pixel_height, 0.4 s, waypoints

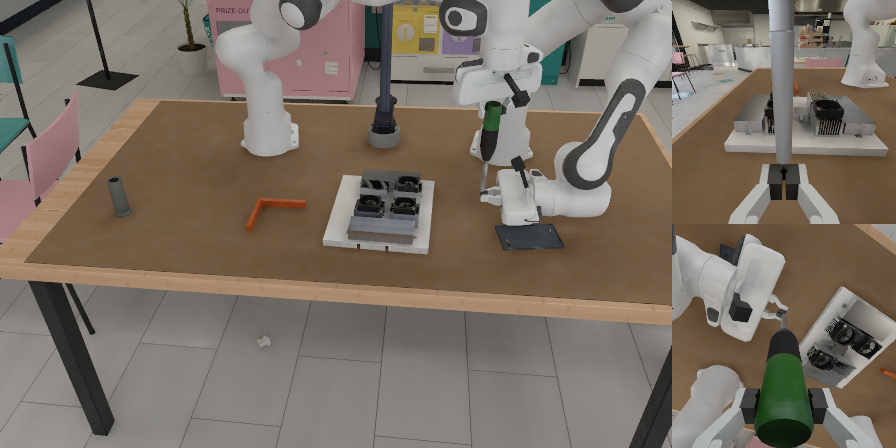R 334 608 1259, 0 100 0, -95 0 -33, 37. L 342 837 1262, -99 1 13, 13 0 99, 2. Camera 939, -2 59 81, 100 3 0

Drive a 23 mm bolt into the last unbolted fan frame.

R492111326500478500463 L484194104500500500502
